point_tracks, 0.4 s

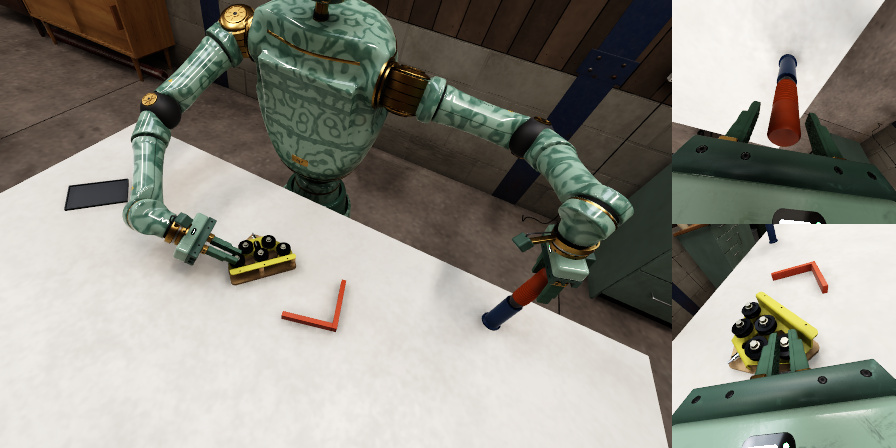R -248 77 757, 83 46 33, -16 75 -64, 14. L 431 124 650, 7 69 72, 28 -71 65, 64. Base. Camera 711, 14 -64 -75
0: (184.7, 232.8, 0.717)
1: (235.6, 249.2, 0.768)
2: (230.6, 260.5, 0.746)
10: (567.3, 245.5, 0.564)
11: (537.8, 266.0, 0.677)
12: (543.7, 299.4, 0.623)
base: (0.000, 0.000, 0.000)

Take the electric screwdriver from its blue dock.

0: (184.3, 232.6, 0.716)
1: (234.5, 251.2, 0.762)
2: (231.5, 257.9, 0.749)
10: (561.9, 252.3, 0.577)
11: (534.0, 271.6, 0.691)
12: (539.6, 304.6, 0.636)
